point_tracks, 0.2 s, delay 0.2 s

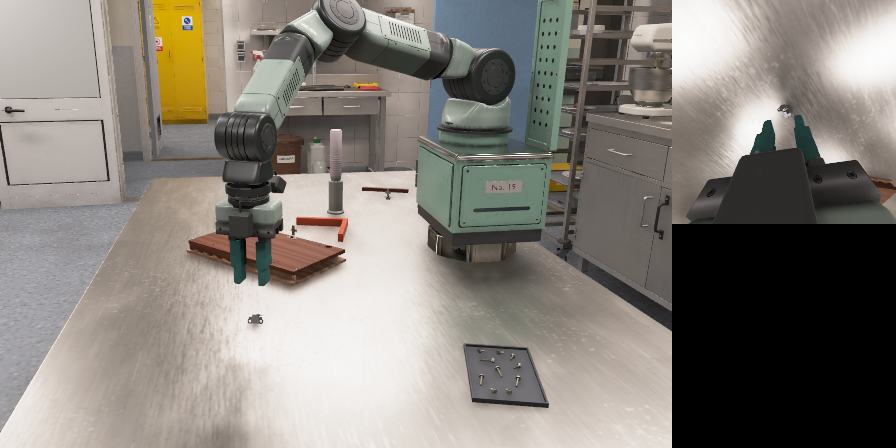R -135 83 953, 0 96 29, -97 -7 22, 30. Camera 443, 0 -96 -29
0: (248.0, 202.3, 0.918)
1: (265.6, 275.7, 0.947)
2: (236.4, 272.9, 0.958)

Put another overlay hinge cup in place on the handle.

0: (245.1, 210.9, 0.905)
1: (263.6, 284.2, 0.938)
2: (232.8, 282.9, 0.943)
